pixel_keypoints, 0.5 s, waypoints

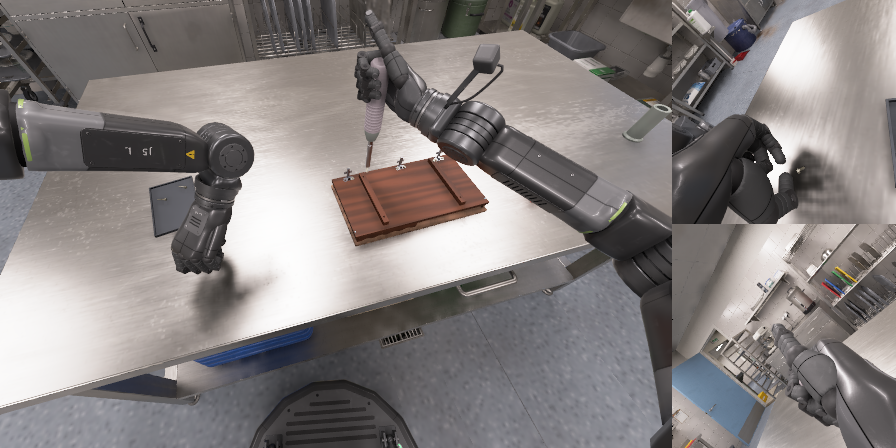R 7 -243 431, -100 -5 -4, 3 -90 44, 0, tips 66 95 80, 22 34 66, 5 30 60, -11 28 56, -27 36 70. L -242 66 526, -4 56 82, 49 -71 51, 3, tips 17 -34 107, 18 -60 108, 6 -44 74, -10 -40 66, -21 -39 59. Base. Camera 486, 1 -58 -82

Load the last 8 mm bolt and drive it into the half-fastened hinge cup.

R578276497503275499504262499t498501500i500501495m500505496r500503496l500501496 L348498503377546500371556505i499500500m500500500r500500500l500500500 B500500500
